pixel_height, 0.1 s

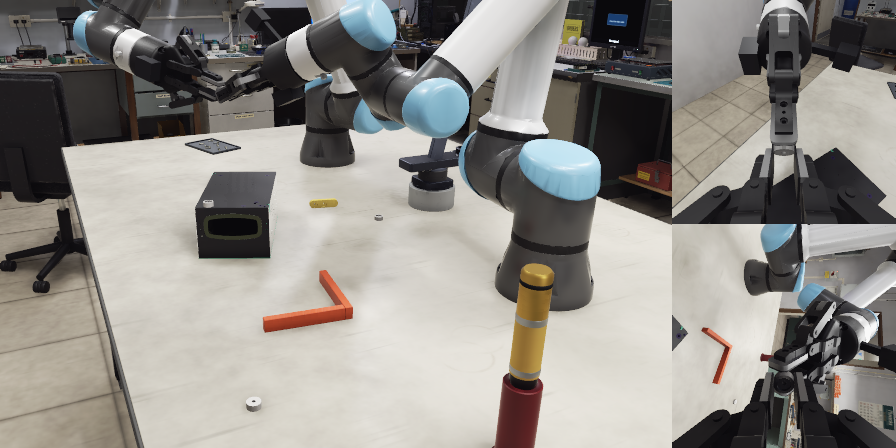R -211 175 1084, 84 26 -48, 23 -97 -13, 17. L -168 180 1059, -79 42 45, 50 0 87, 17. Camera 471, 0 36 93, 100 -1 0

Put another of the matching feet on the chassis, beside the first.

R209085296500500500483 L232090291500500500515
